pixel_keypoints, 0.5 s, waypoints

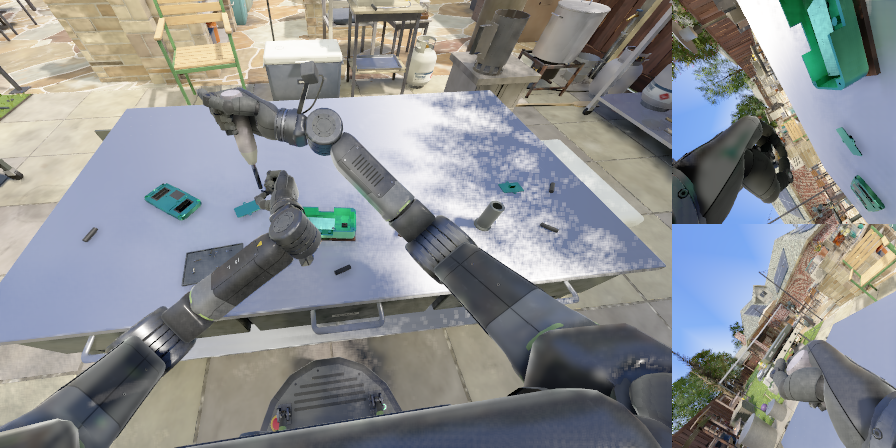R -239 -194 430, -87 33 -38, -48 -74 47, 0, tips 37 65 102, 20 34 74, 6 32 73, -9 27 70, -21 28 68. L -180 -78 601, -85 -20 50, -49 64 -58, 0, tips 18 -39 106, 20 -51 108, 7 -44 70, -10 -41 62, -21 -40 56. Base. Head -7 50. Camera 590, 1 -60 -80

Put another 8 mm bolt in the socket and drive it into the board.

R429317497364337499361328499t497509495i502508478m500513483r499513480l498513481 L462458497420451496426444497t500497499i501503498m500499496r499498496l500499496 B500500500
